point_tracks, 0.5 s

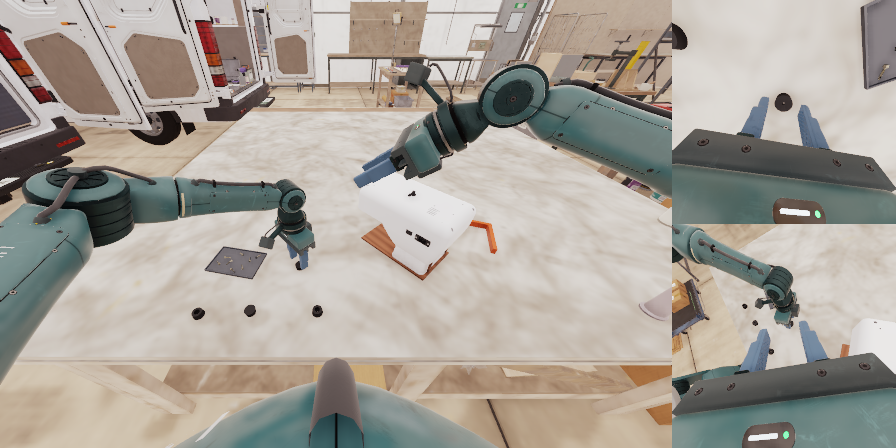R 54 -89 395, -72 30 62, 37 -59 72, 42. L -105 99 628, 0 77 64, -68 -47 57, 42. Base. Head 0 40. Camera 515, 0 -77 -64
0: (433.4, 135.7, 0.320)
1: (360.4, 180.4, 0.373)
2: (370.1, 165.4, 0.417)
10: (292.3, 225.7, 0.551)
11: (291.4, 252.2, 0.645)
12: (304.2, 264.6, 0.610)
base: (0.000, 0.000, 0.000)
head: (0.001, 0.698)

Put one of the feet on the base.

10: (293.3, 230.9, 0.562)
11: (292.2, 256.2, 0.656)
12: (304.9, 268.5, 0.622)
